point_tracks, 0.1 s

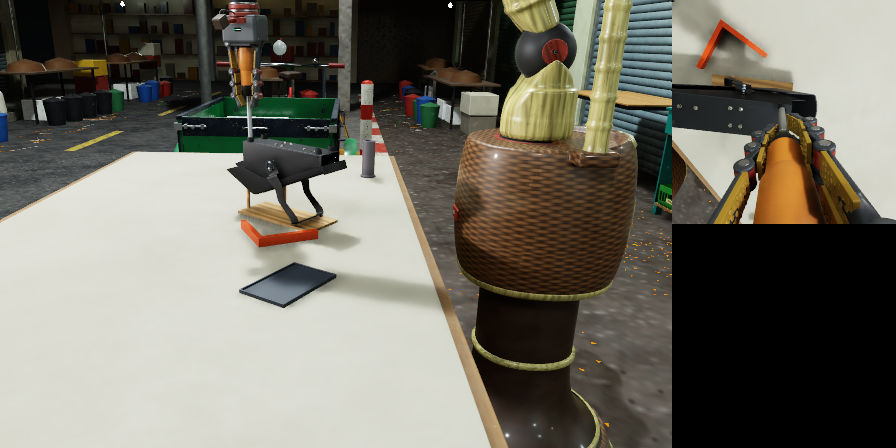R -198 -283 1254, 1 94 33, -89 -14 43, 25. Base. Camera 400, 1 -95 -31
0: (244.8, 42.9, 1.215)
1: (256.0, 98.9, 1.245)
2: (239.8, 98.0, 1.264)
base: (0.000, 0.000, 0.000)

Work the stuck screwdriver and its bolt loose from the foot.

0: (244.8, 43.1, 1.214)
1: (253.1, 98.9, 1.248)
2: (243.5, 98.4, 1.260)
